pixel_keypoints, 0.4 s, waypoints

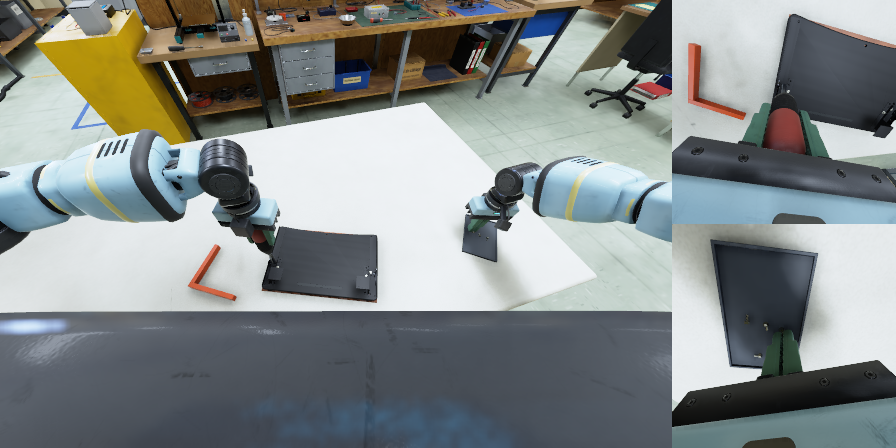R 432 11 704, 0 56 83, -100 -4 2, 2. L -174 34 522, 0 57 82, 99 9 -6, 36. Base. Head 0 56. Camera 1364, 0 -56 -83

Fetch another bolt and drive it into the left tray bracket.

R659465495638502496634502496 L409473508430522509422520504 B500500500
